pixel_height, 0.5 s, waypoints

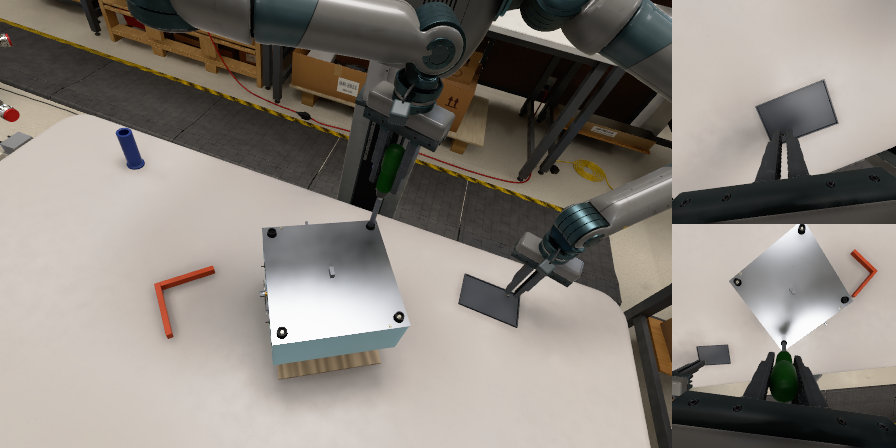R 154 469 492, -1 100 0, -83 -1 56, 35. L 541 754 447, 0 100 0, -82 0 57, 9. Base. Camera 805, 10 77 63, 99 -13 0

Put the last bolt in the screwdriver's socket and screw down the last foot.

R387172354501500500490 L509292030500500500511 B500500500
